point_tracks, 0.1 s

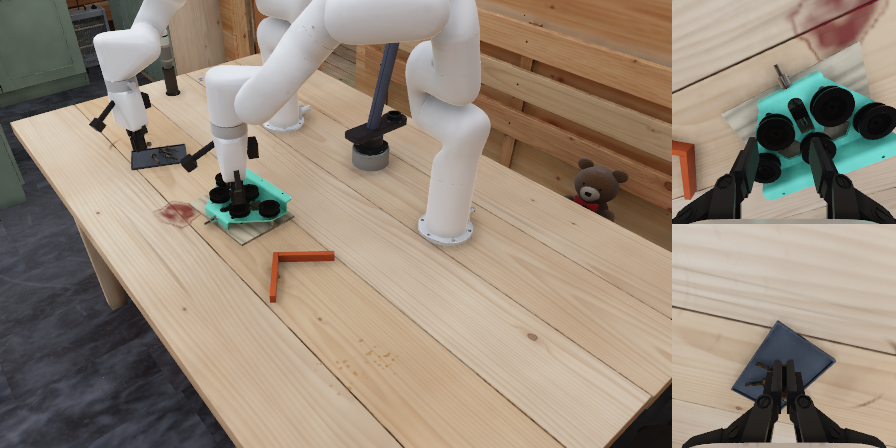R -527 -220 1488, 6 83 56, -76 -33 56, 5. L -227 -82 1262, -3 76 65, -29 -63 72, 54. Camera 810, 0 -79 -62
0: (125.1, 97.6, 1.421)
1: (139.7, 141.7, 1.481)
2: (134.4, 139.4, 1.495)
10: (229.8, 141.3, 1.184)
11: (231.9, 177.4, 1.289)
12: (237.3, 196.5, 1.235)

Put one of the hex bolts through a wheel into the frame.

0: (125.3, 89.1, 1.413)
1: (140.8, 134.8, 1.462)
2: (138.8, 133.2, 1.478)
10: (222.5, 123.8, 1.174)
11: (221.8, 160.6, 1.274)
12: (226.8, 173.0, 1.248)
